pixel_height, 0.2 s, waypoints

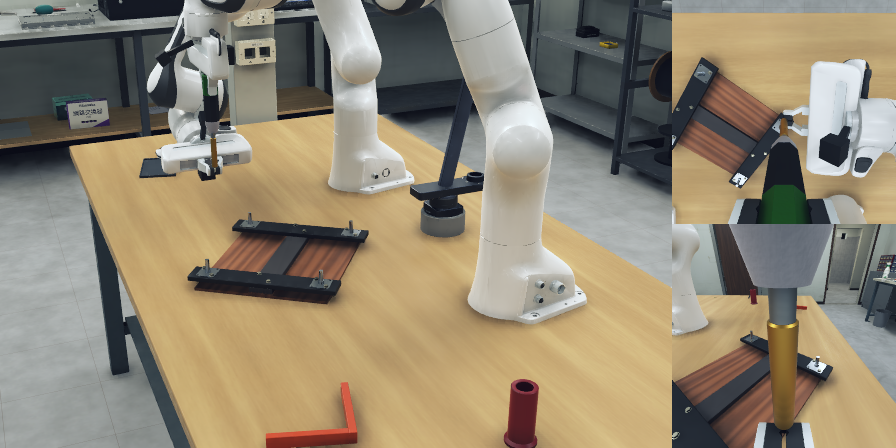R -274 629 1809, 37 19 -91, -92 0 -38, 3. L -270 443 1799, -2 100 -1, -38 0 93, 30. Camera 789, 0 39 92, 100 1 0

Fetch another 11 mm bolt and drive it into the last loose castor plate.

R213168161500500500513 L208087343500500501471
